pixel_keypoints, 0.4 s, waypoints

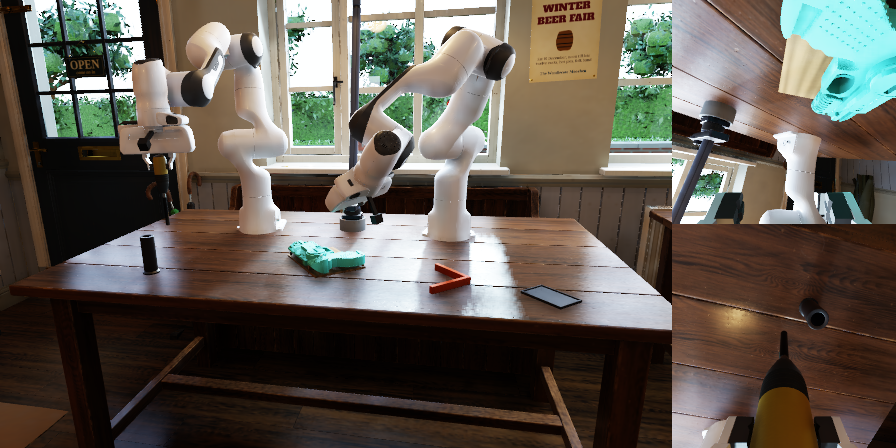R -499 -167 1319, 3 97 25, -100 3 0, 37. L 47 -55 1352, -27 51 82, -83 31 -47, 50. Camera 474, -2 -97 -25

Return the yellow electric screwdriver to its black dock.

R296351489310415489294416488 L529435500505476500525465500
